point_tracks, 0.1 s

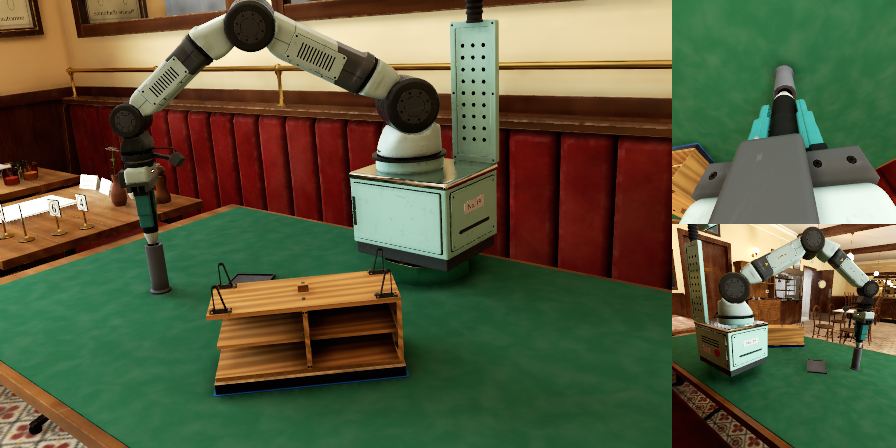R -416 -11 1491, 8 95 30, -6 -30 95, 33. Camera 573, -8 -95 -30
0: (138.9, 165.3, 1.455)
1: (145.3, 221.5, 1.466)
2: (150.4, 214.6, 1.516)

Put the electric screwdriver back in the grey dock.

0: (138.8, 164.9, 1.455)
1: (146.9, 219.0, 1.482)
2: (148.8, 216.3, 1.501)
